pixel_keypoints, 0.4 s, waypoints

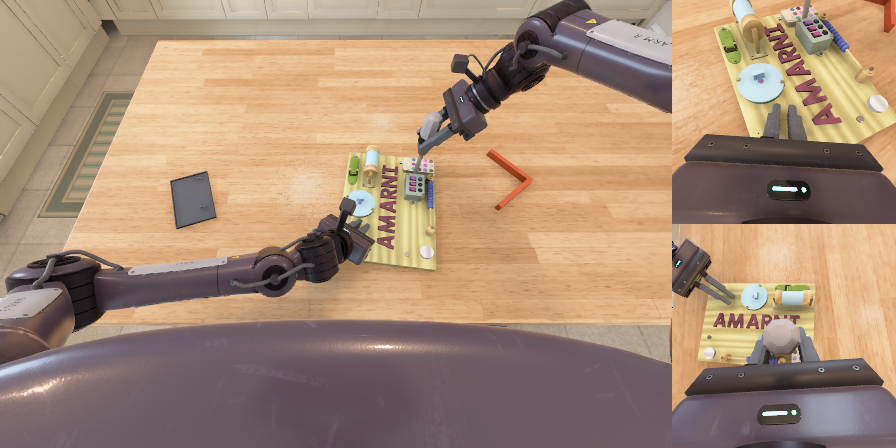R 196 -188 664, -61 41 68, 0 -86 51, 34. L 59 6 696, 44 -26 86, 82 51 -27, 10. Base. Head 0 62. Camera 648, 0 -47 -88

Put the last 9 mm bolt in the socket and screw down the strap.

R637315498588376512586366486 L502528507530508506519498506 B500500500 E500499
